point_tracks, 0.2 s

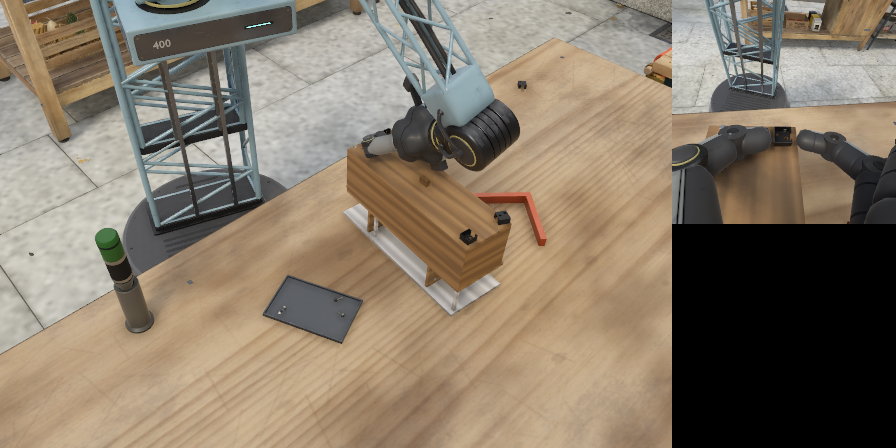R 98 -169 1169, -41 -14 90, 85 -42 32, 25, tips 0 -25 158, 30 123 158, 0 23 160, -30 123 159. Base. Camera 1638, 0 -71 -71
0: (422.8, 132.3, 1.061)
1: (378.0, 136.1, 1.161)
2: (398.1, 127.0, 1.176)
3: (0.000, -0.025, 0.158)
4: (0.030, 0.123, 0.158)
5: (0.000, 0.023, 0.160)
6: (-0.030, 0.123, 0.159)
base: (0.000, 0.000, 0.000)

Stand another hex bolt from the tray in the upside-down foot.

0: (423.6, 131.5, 1.057)
1: (378.4, 135.4, 1.158)
2: (398.8, 126.2, 1.173)
4: (0.030, 0.124, 0.157)
6: (-0.030, 0.124, 0.158)
